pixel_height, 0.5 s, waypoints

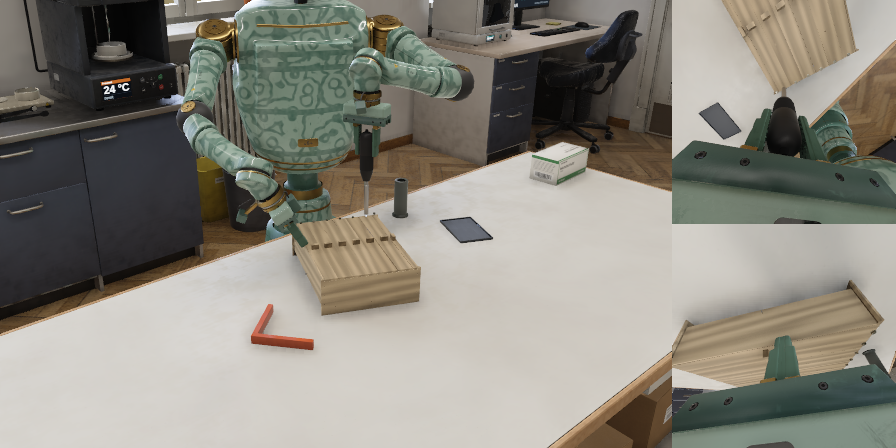R -84 734 1532, 49 86 13, -26 1 97, 0. L 76 563 1702, 0 100 0, -90 0 44, 35. Base. Camera 834, 0 41 91, 100 0 0

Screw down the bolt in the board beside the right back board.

R301241096500500501501 L366150271500500500465
